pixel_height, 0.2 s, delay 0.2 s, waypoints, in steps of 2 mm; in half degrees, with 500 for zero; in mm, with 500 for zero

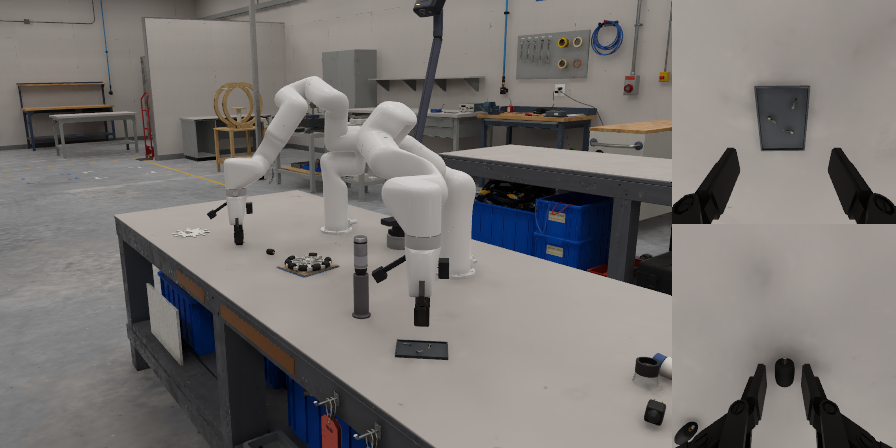R -369 546 2099, 0 100 0, -10 0 99, 38. L 176 492 1199, 1 100 1, 16 -1 99, 88. Camera 1344, -1 24 97, 100 2 0

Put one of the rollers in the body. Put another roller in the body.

R238235397500500500462 L422311426500501500500
